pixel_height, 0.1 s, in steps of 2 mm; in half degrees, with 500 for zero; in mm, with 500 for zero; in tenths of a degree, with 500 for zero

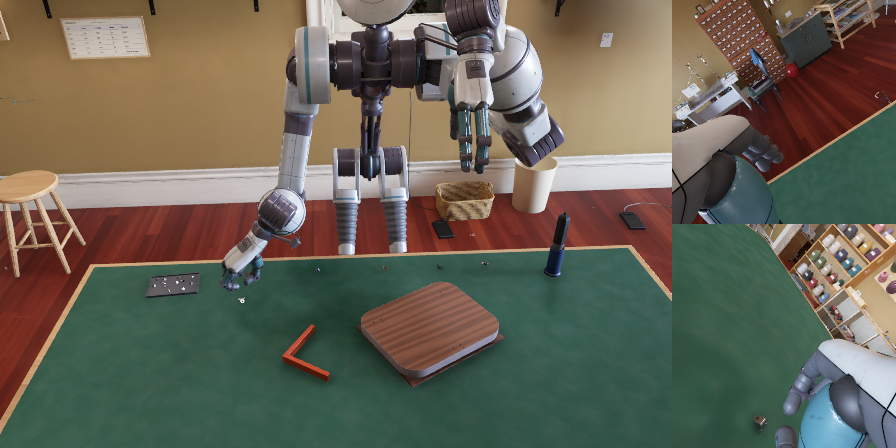R -296 993 1255, -16 98 14, -82 -5 -57, 5, tips 24 40 133, 26 77 134, 9 54 86. L 231 456 989, 0 100 0, -2 0 100, 119, tips 21 14 152, 30 -130 154, 6 -130 154. Base. Camera 1795, -1 53 85, 100 3 0

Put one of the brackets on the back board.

R241287399512521506501t500499501i500500501m500500505 L462146670 B500500500
